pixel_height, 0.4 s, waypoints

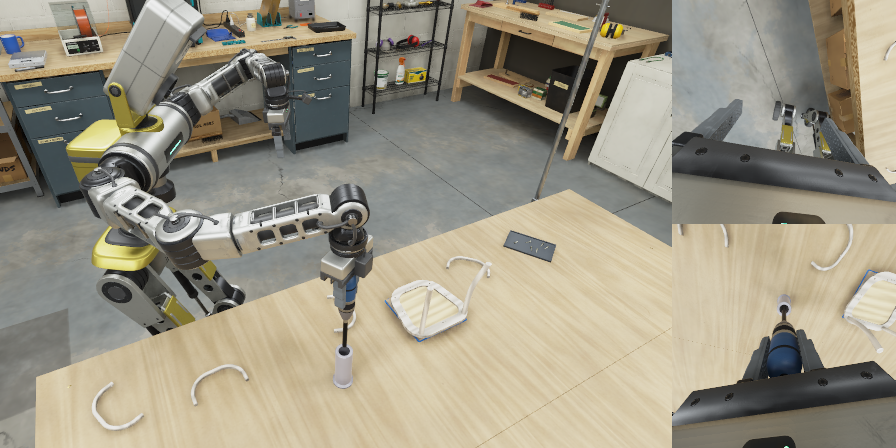R 30 624 601, 0 100 -1, 54 0 84, 35. L -148 605 1203, 9 100 -1, -7 0 -100, 110. Base. Camera 907, 1 60 80, 100 -2 0

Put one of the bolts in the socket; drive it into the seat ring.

R345292287500501500490 L283144302500500500500 B500500500
